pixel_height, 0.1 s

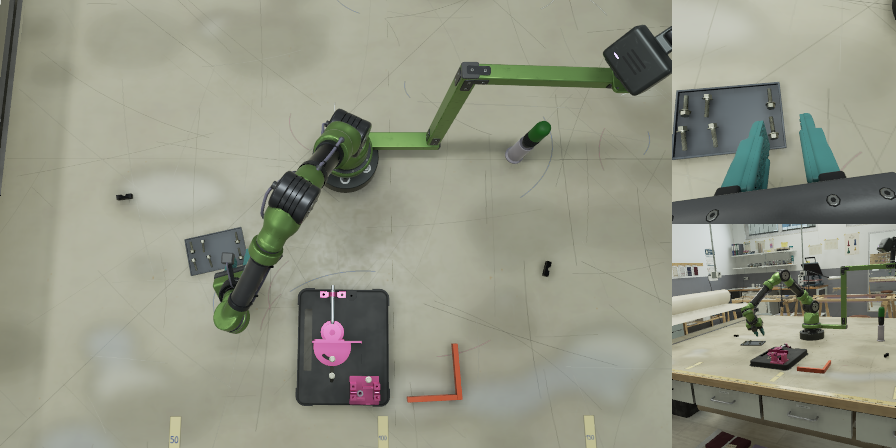R -218 1283 152, -6 76 64, 96 -14 26, 32. Camera 1364, 1 98 18, 100 -1 0

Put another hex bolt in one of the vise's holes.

R234247066515500505500
